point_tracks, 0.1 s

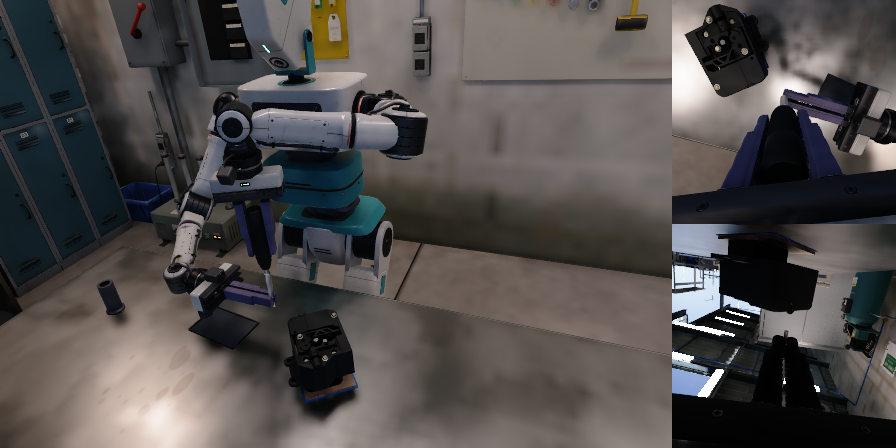R -145 163 928, 91 12 -40, 41 -48 78, 5. L -150 49 862, 10 87 48, -100 9 3, 33. Base. Camera 703, -9 -87 -48
0: (224.2, 287.7, 0.976)
1: (265.4, 301.3, 0.919)
2: (271.4, 294.4, 0.938)
10: (249.6, 193.5, 0.805)
11: (248.2, 248.2, 0.863)
12: (273.9, 245.8, 0.861)
base: (0.000, 0.000, 0.000)

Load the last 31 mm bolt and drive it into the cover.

0: (224.3, 287.6, 0.976)
1: (263.6, 303.4, 0.913)
2: (273.2, 292.3, 0.943)
10: (249.6, 193.0, 0.804)
11: (256.0, 246.9, 0.862)
12: (265.9, 246.0, 0.862)
